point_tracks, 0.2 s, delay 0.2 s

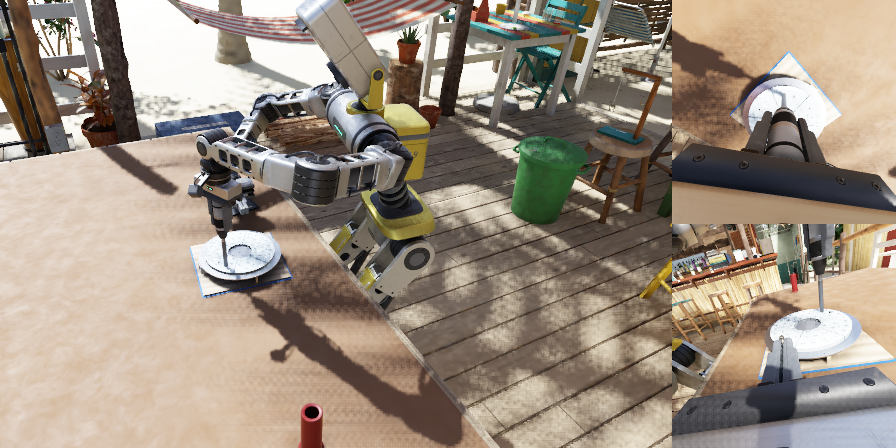R -267 -43 1474, 41 62 -67, -91 20 -37, 2. L -280 -4 1245, -4 83 55, -81 -35 47, 33. Base. Camera 873, 4 -83 -55
0: (231.6, 184.8, 1.555)
1: (246.5, 207.5, 1.478)
2: (239.2, 209.0, 1.470)
10: (216.2, 178.3, 1.179)
11: (213.0, 217.8, 1.258)
12: (228.4, 225.3, 1.233)
base: (0.000, 0.000, 0.000)

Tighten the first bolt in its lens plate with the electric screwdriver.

0: (231.6, 184.8, 1.555)
1: (246.2, 207.6, 1.477)
2: (239.4, 208.9, 1.470)
10: (216.2, 178.3, 1.179)
11: (214.4, 218.4, 1.256)
12: (226.9, 224.6, 1.236)
